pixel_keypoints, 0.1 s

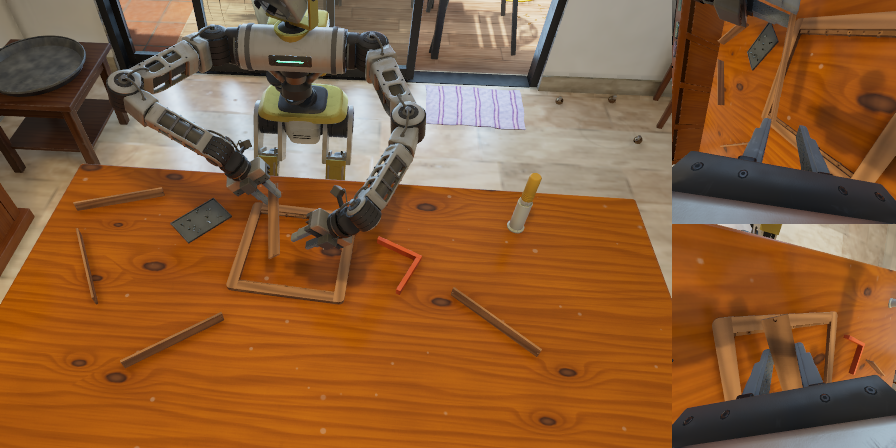R -179 -76 1462, 54 50 67, 83 -41 -37, 31. L -82 41 1305, -69 30 66, 72 42 56, 36. Base. Camera 1171, 0 -64 -77

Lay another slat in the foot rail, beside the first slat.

R414423500429467499436465509 L511501497489536496472517504 B500500500
